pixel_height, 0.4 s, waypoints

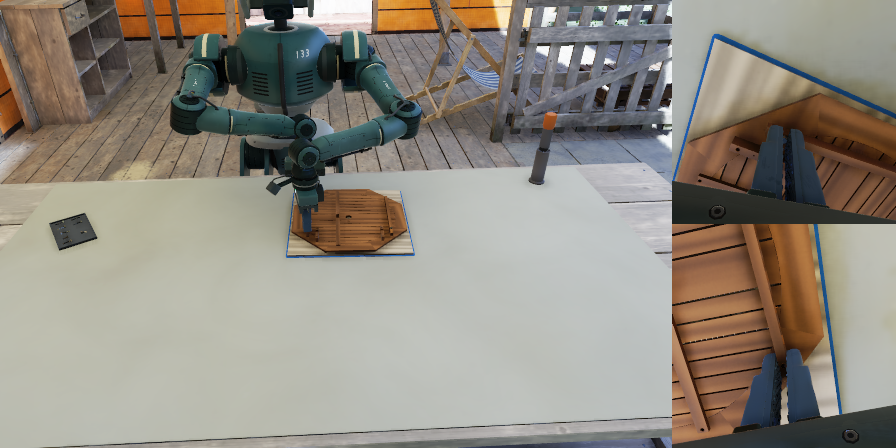R -96 761 1285, 1 99 -13, -100 0 -5, 7. L -87 753 1127, -1 100 -1, -19 1 98, 5. Base. Camera 793, -1 55 83, 100 1 0

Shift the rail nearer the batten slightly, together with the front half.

R304195039500501501493 L307232017502496499495 B500499500
